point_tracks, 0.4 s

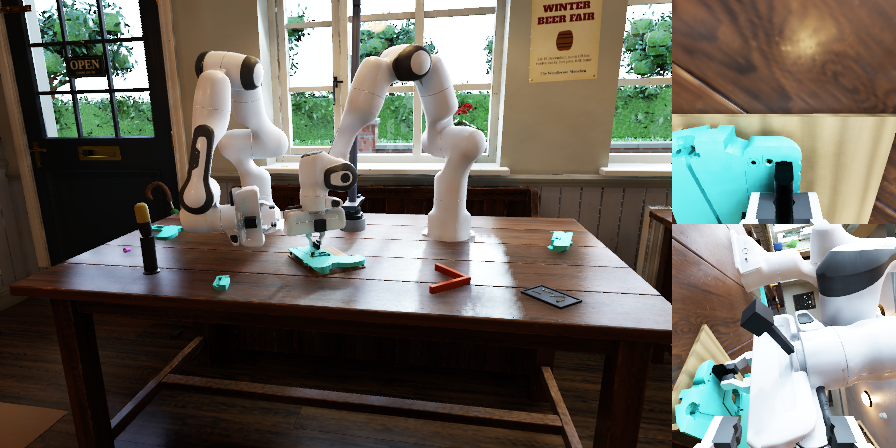R -206 -27 1494, 100 -6 4, -4 -90 -43, 53. L -65 57 1486, 2 97 25, 90 -13 42, 9. Camera 474, -2 -97 -25
0: (233.5, 217.0, 1.489)
1: (272.2, 224.9, 1.510)
2: (269.9, 204.2, 1.478)
10: (313.3, 204.1, 1.455)
11: (318.8, 240.1, 1.492)
12: (310.4, 241.5, 1.479)

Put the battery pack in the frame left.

0: (233.4, 217.0, 1.489)
1: (272.1, 224.9, 1.510)
2: (269.9, 204.2, 1.478)
10: (313.4, 205.0, 1.456)
11: (317.6, 241.2, 1.491)
12: (311.8, 242.1, 1.482)
